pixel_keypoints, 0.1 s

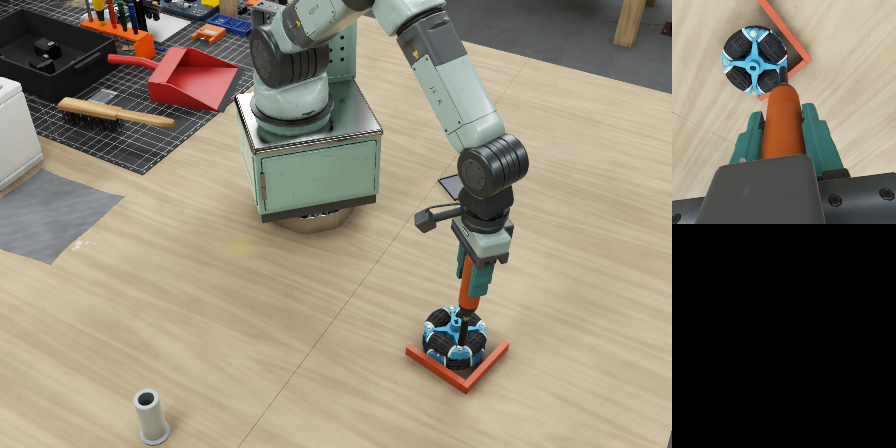R 212 87 1193, -1 75 66, 30 63 -71, 33. Camera 1082, 0 -75 -66

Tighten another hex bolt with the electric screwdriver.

R644494500629566497640595503
